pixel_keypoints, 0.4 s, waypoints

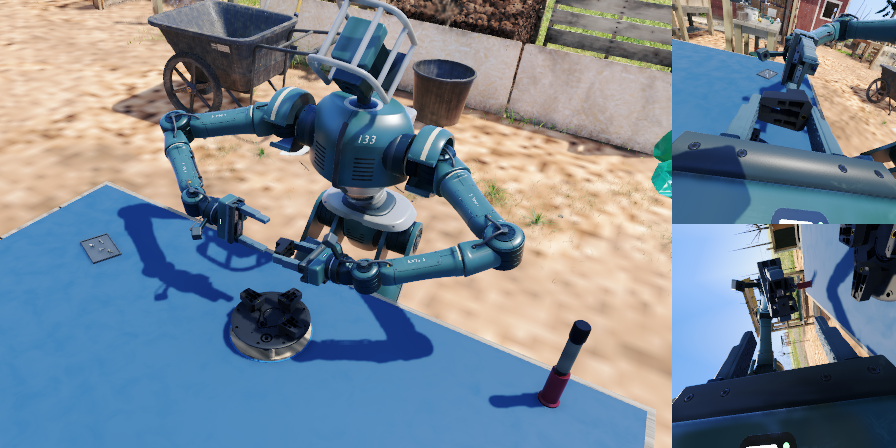R -177 23 1296, 86 38 -33, -15 82 55, 74. L -116 65 1250, -87 -23 44, 49 -45 74, 56. Base. Camera 980, 7 -82 -57

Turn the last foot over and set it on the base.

R377461509422483535405526522 L477554472446553489429573493 B500500500
